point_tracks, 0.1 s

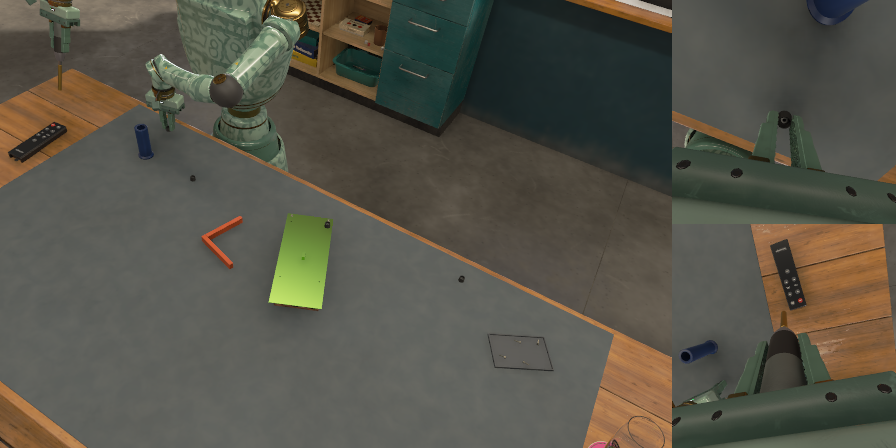R -823 -531 1643, -24 84 49, -86 -42 29, 33. L -557 -326 1831, -10 70 71, -96 -27 12, 15. Base. Camera 1930, 9 -69 -71
0: (58.8, 3.3, 1.584)
1: (65.4, 47.8, 1.635)
2: (52.7, 42.1, 1.650)
10: (163.3, 93.7, 1.746)
11: (162.7, 123.5, 1.833)
12: (172.4, 126.1, 1.829)
base: (0.000, 0.000, 0.000)

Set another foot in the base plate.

0: (59.0, 3.0, 1.583)
1: (64.3, 47.0, 1.635)
2: (53.9, 42.3, 1.648)
10: (170.3, 97.7, 1.716)
11: (170.0, 128.0, 1.804)
12: (178.9, 130.4, 1.800)
